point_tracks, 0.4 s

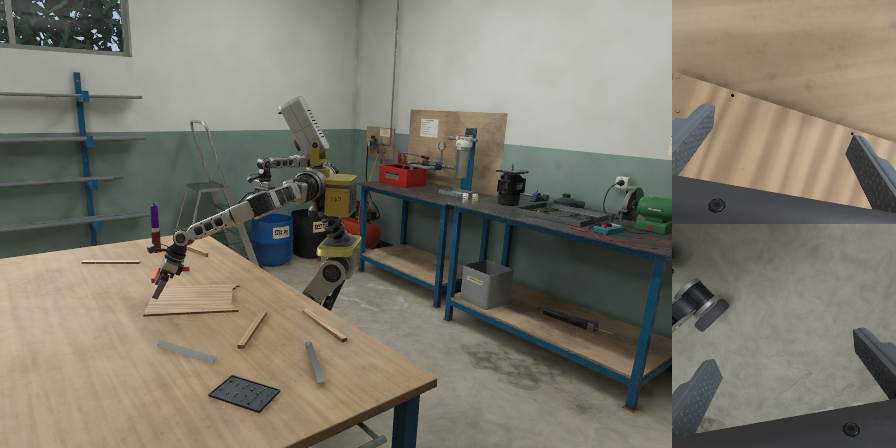R -371 -106 2490, -2 97 25, -75 -18 64, 110. L -629 228 1676, -48 87 10, -27 -26 93, 110. Base. Camera 708, 3 -97 -25
0: (263.8, 180.0, 2.460)
1: (272.3, 204.6, 2.448)
2: (256.2, 200.8, 2.532)
10: (171.8, 258.3, 1.665)
11: (157.9, 280.8, 1.737)
12: (155.1, 295.0, 1.616)
base: (0.000, 0.000, 0.000)

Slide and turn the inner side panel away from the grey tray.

0: (263.8, 180.0, 2.460)
1: (272.3, 204.7, 2.448)
2: (256.2, 200.8, 2.532)
10: (170.7, 255.2, 1.643)
11: (151.2, 282.5, 1.685)
12: (166.9, 294.2, 1.593)
